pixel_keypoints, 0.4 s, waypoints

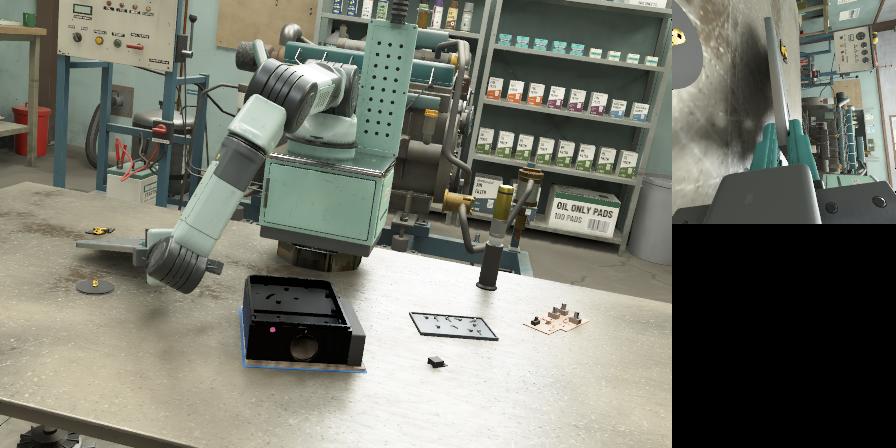R -344 49 1328, -43 -7 90, 3 -100 -6, 12. Camera 501, 14 -96 -26

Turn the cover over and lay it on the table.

R328577502314564501314548500
